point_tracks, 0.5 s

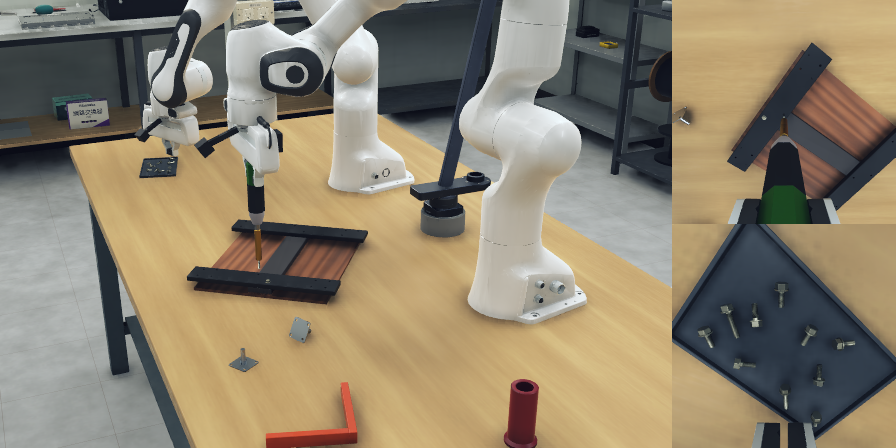R -452 -202 2425, 1 92 39, -75 -25 61, 5. L -153 -91 1655, -1 92 39, -38 -36 85, 30. Camera 789, -1 -92 -39
0: (167.1, 107.3, 2.379)
1: (173.8, 150.5, 2.417)
2: (168.1, 148.8, 2.433)
10: (251.4, 112.7, 1.609)
11: (249.5, 170.6, 1.676)
12: (257.4, 178.8, 1.634)

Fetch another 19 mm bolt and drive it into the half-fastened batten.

0: (167.4, 110.4, 2.381)
1: (174.3, 153.6, 2.419)
2: (167.9, 151.6, 2.436)
10: (251.3, 112.2, 1.608)
11: (251.7, 172.5, 1.663)
12: (255.0, 175.9, 1.646)
